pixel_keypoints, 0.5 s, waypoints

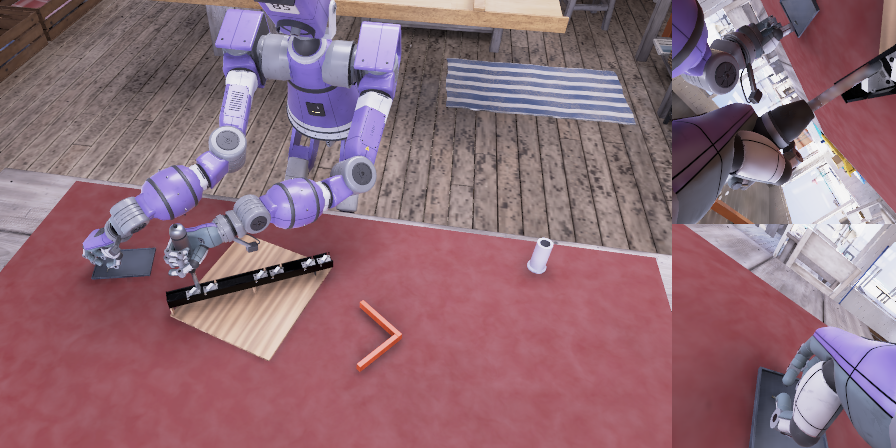R -592 109 1414, -4 71 70, -97 -20 14, 3, tips 18 34 106, 19 61 108, 7 43 74, -10 40 66. L -357 109 1188, -36 74 -56, 92 21 -32, 0, tips 35 -63 103, 20 -36 70, 5 -35 69, -9 -32 64. Base. Camera 1082, -1 -72 -70

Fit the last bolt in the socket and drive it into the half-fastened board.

R260519506275568507269566505t500501500i500500500m500500500r500500500 L364514503340577503333574503t499498499i501492487m500492489r499488490 B500500500
